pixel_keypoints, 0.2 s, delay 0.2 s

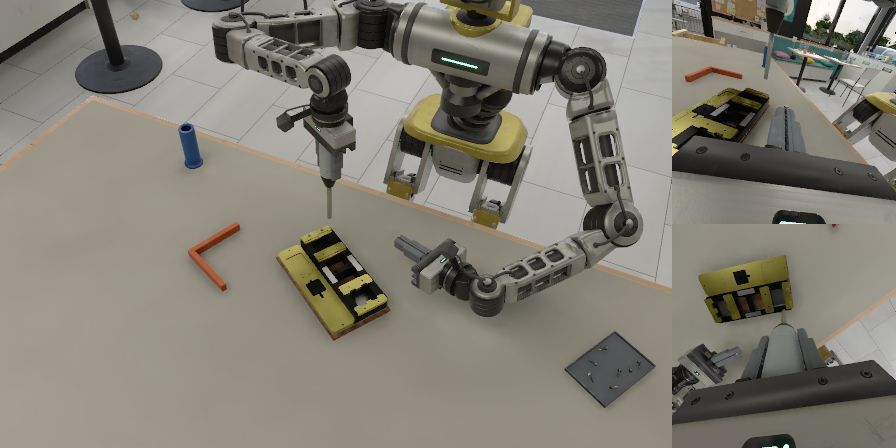R -13 -112 1194, 0 68 73, -55 -61 57, 38. L 134 39 1230, -68 -44 58, 73 -51 47, 2. Base. Camera 1799, 0 -68 -74

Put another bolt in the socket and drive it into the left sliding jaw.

R524321443529410449515389446 L611570500567524499562530501 B500500500
